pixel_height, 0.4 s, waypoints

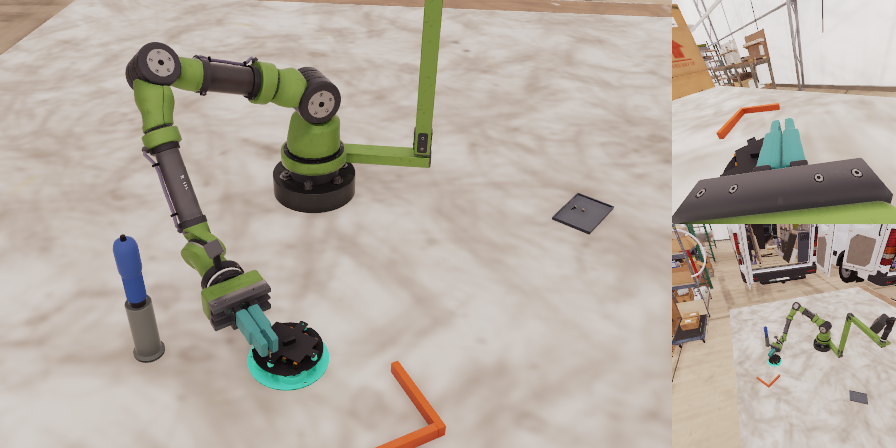R -103 721 700, 53 10 -84, -84 -1 -54, 6. Camera 787, 0 59 81, 100 0 0

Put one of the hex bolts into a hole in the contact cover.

R266343063500500500494
